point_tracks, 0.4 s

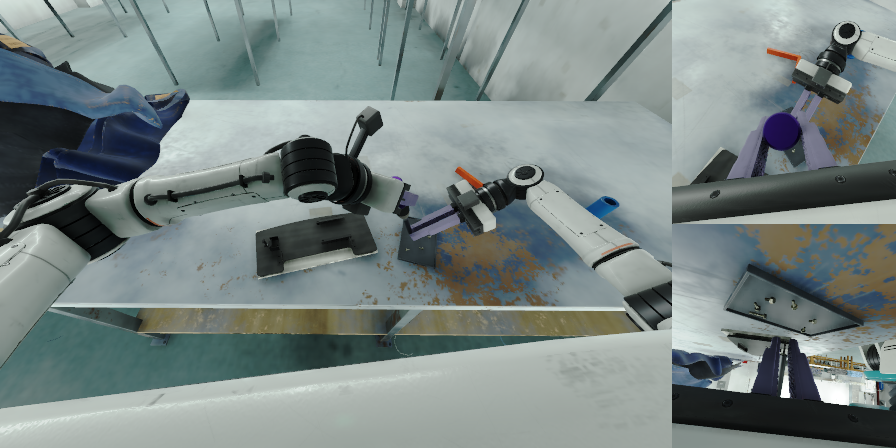R 204 22 585, -83 45 34, 19 79 -58, 12. L 136 -58 463, 65 2 76, 70 39 -61, 37. Base. Head -6 54. Camera 529, 0 -59 -81
0: (459.8, 210.1, 0.544)
1: (410.7, 226.6, 0.594)
2: (415.4, 236.4, 0.575)
10: (369.8, 186.6, 0.372)
11: (413.2, 199.5, 0.446)
12: (388.9, 190.9, 0.480)
base: (0.000, 0.000, 0.000)
head: (-0.105, 0.942)

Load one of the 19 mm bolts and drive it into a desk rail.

0: (465.6, 208.3, 0.541)
1: (415.0, 223.6, 0.594)
2: (421.5, 236.6, 0.570)
10: (369.6, 186.2, 0.371)
11: (405.2, 196.1, 0.455)
12: (396.3, 193.0, 0.468)
